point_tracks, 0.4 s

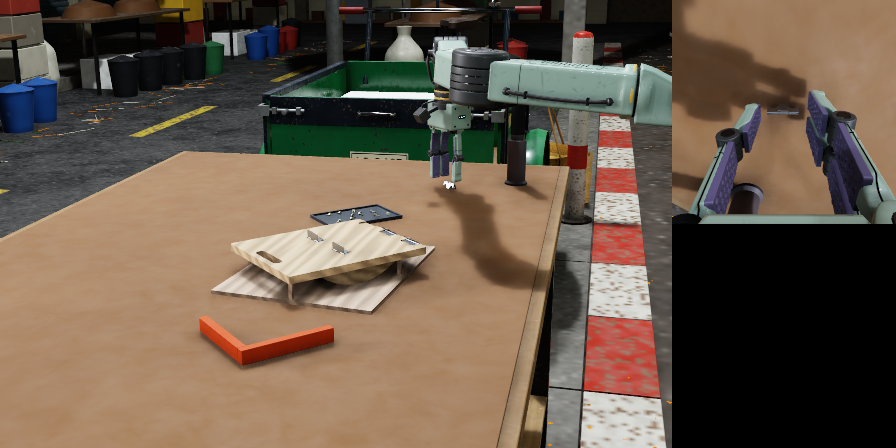R 237 -113 1959, 2 96 28, -52 -23 82, 44. Base. Camera 483, -2 -96 -28
0: (448.1, 113.4, 1.925)
1: (456.5, 172.6, 1.933)
2: (437.7, 167.0, 1.985)
base: (0.000, 0.000, 0.000)

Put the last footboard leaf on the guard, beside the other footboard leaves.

0: (447.9, 116.5, 1.926)
1: (456.2, 175.7, 1.934)
2: (437.8, 169.9, 1.987)
